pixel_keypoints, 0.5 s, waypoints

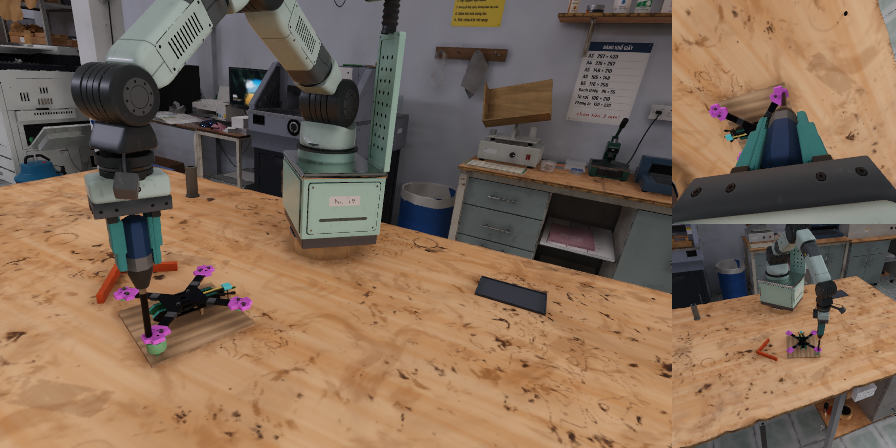R -285 47 565, -7 93 37, -80 17 -58, 34. Camera 1220, 7 -93 -37

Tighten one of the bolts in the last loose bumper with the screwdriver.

R292430503319545497286555508
